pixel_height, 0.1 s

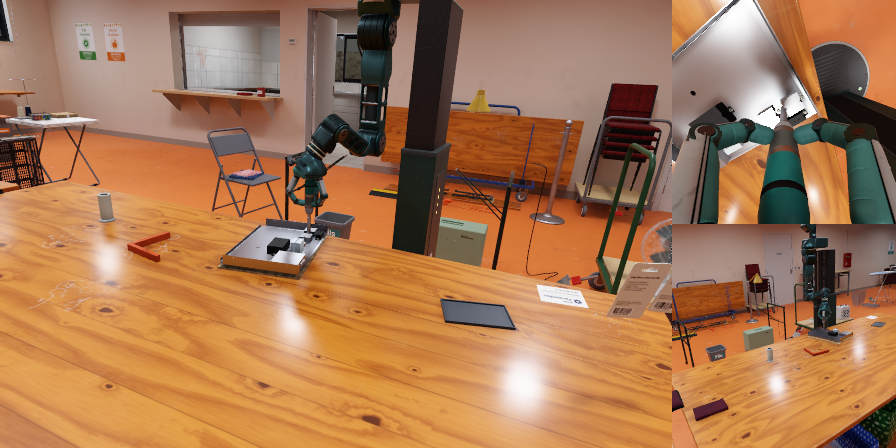R -63 376 1209, 0 100 3, 96 -1 27, 24, tips 0 -21 136, 17 10 136, -17 10 136. Base. Camera 494, 2 34 94, 100 -5 0

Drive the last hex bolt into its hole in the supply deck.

R308206115502500500485t500513493i480489483m519486482 B500500500
